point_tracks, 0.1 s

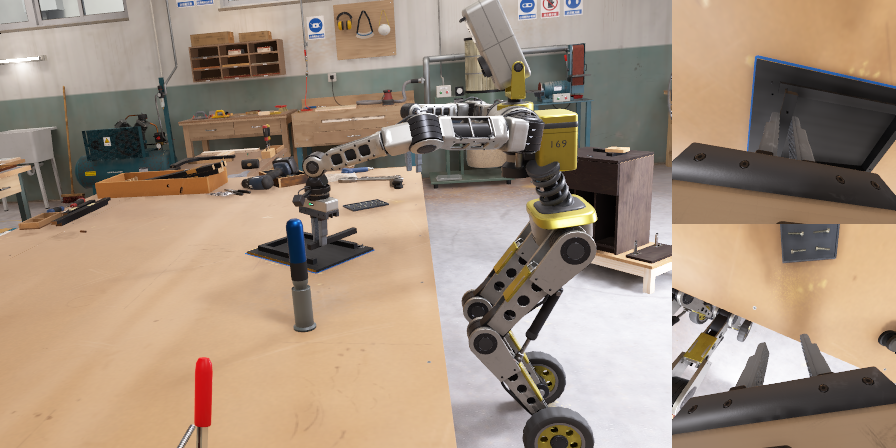R 290 -207 2208, 8 96 26, -53 -18 83, 45. L -43 44 1611, 4 95 30, -68 -19 71, 14. Base. Camera 521, -8 -96 -26
0: (411.2, 135.2, 2.177)
1: (418.4, 168.3, 2.181)
2: (407.4, 166.6, 2.235)
10: (316.9, 196.5, 1.576)
11: (315.0, 237.9, 1.623)
12: (323.2, 240.5, 1.599)
base: (0.000, 0.000, 0.000)

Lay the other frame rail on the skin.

0: (411.1, 135.1, 2.176)
1: (418.4, 168.2, 2.180)
2: (407.3, 166.5, 2.234)
10: (314.8, 198.7, 1.573)
11: (316.2, 241.4, 1.611)
12: (321.3, 242.5, 1.596)
